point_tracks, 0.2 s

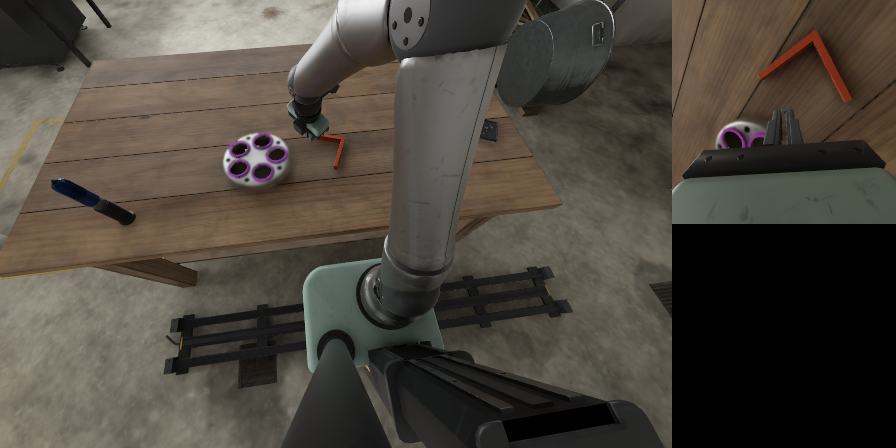R -81 -279 704, -7 10 99, 74 67 -1, 6. Base. Camera 632, 0 -40 -91
0: (307.2, 111.7, 0.585)
1: (306.1, 131.5, 0.704)
2: (312.2, 136.9, 0.704)
base: (0.000, 0.000, 0.000)

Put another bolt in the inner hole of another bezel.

0: (286.2, 118.1, 0.582)
1: (293.6, 134.4, 0.703)
2: (297.6, 139.3, 0.702)
